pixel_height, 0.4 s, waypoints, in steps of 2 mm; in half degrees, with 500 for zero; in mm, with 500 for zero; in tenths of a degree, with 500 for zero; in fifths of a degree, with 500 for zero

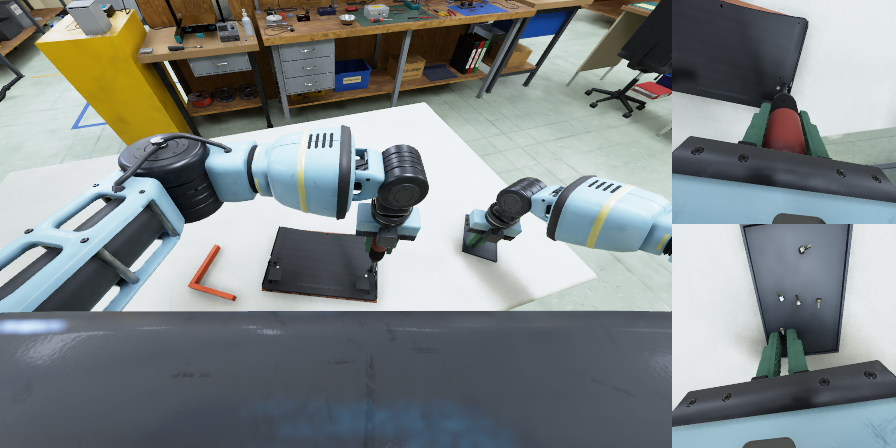R 411 587 328, 0 100 0, 96 0 -27, 10. L 95 442 236, 0 100 -2, 99 0 -11, 36. Base. Head 0 56. Camera 1364, 0 83 56, 100 0 0

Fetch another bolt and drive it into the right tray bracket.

R472242388500500500500 L378246461500500500464 B500500500
